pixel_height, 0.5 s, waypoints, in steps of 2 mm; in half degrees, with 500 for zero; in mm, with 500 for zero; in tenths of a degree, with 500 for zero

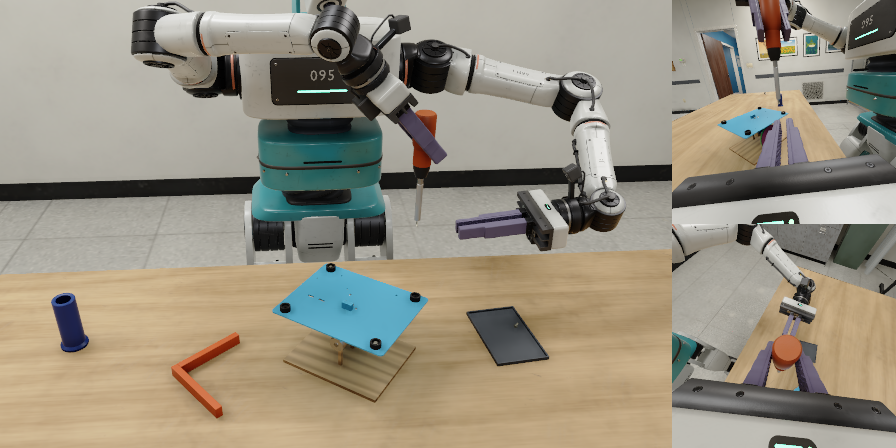R 157 400 951, 61 76 20, 31 0 -95, 37. L 231 561 965, -99 10 -9, -10 -7 99, 10. Base. Camera 1503, 0 50 87, 100 0 0

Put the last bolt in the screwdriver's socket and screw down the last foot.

R430200527500523500491 L489262440548480426500 B500500500
